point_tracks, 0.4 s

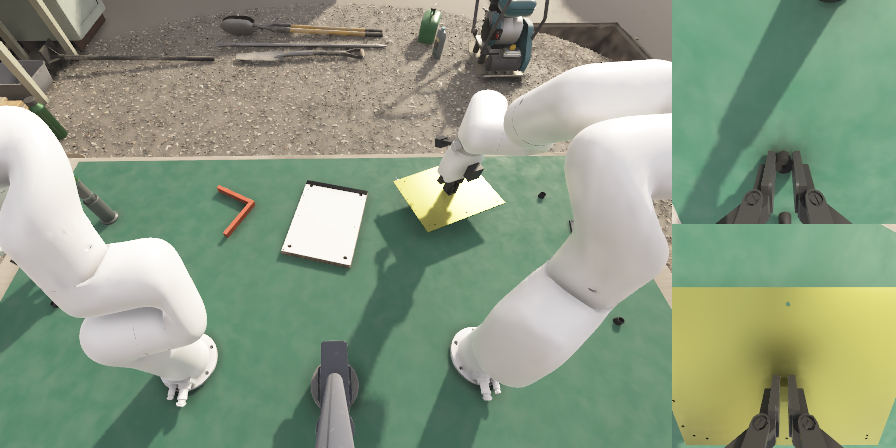R 322 -108 911, 0 55 84, 92 -33 21, 8. L -698 100 843, 0 54 84, 100 0 0, 17. Camera 795, 0 -55 -84
0: (464.8, 153.3, 0.811)
1: (446.3, 186.0, 0.908)
2: (454.7, 183.0, 0.914)
10: (27.9, 238.3, 0.742)
11: (71.7, 261.8, 0.843)
12: (57.5, 261.8, 0.843)

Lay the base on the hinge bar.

0: (444.5, 155.2, 0.802)
1: (428.8, 186.7, 0.902)
2: (436.0, 186.3, 0.903)
10: (27.8, 238.4, 0.742)
11: (68.4, 261.8, 0.843)
12: (60.7, 261.8, 0.843)
